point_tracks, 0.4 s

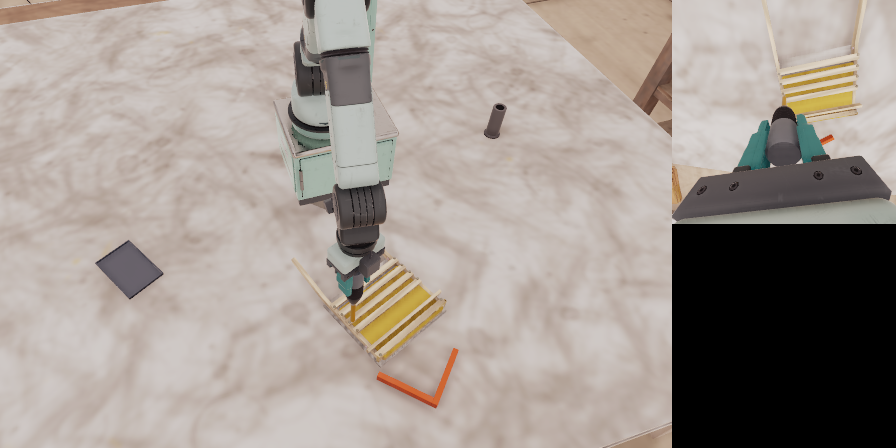R 35 107 934, 0 62 79, 77 -50 40, 36. Camera 1010, 0 -62 -78
0: (355.6, 242.4, 0.839)
1: (342.1, 288.0, 0.923)
2: (364.4, 271.7, 0.945)

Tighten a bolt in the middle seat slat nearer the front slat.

0: (354.9, 242.7, 0.842)
1: (348.6, 282.7, 0.932)
2: (356.7, 276.9, 0.940)
